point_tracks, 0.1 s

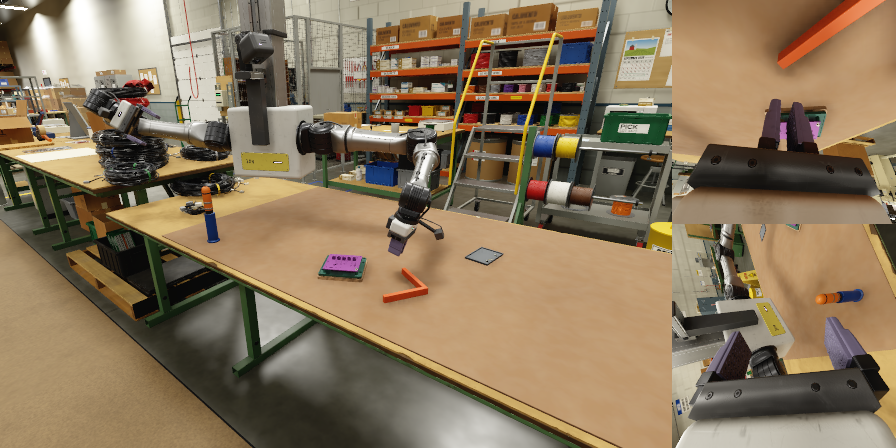R -637 -322 1239, 88 47 11, -47 88 0, 92. L 180 74 1096, -21 86 47, -52 31 -80, 12. Base. Camera 537, -2 -94 -35
0: (113.4, 110.3, 1.225)
1: (154.7, 113.4, 1.239)
2: (139.1, 142.7, 1.239)
10: (407.4, 213.0, 1.039)
11: (393.1, 249.8, 1.083)
12: (397.3, 245.9, 1.108)
base: (0.000, 0.000, 0.000)

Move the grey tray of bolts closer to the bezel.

0: (113.6, 110.3, 1.225)
1: (154.8, 113.4, 1.239)
2: (139.3, 142.6, 1.239)
10: (420.0, 209.9, 1.058)
11: (407.2, 247.5, 1.096)
12: (409.4, 243.4, 1.124)
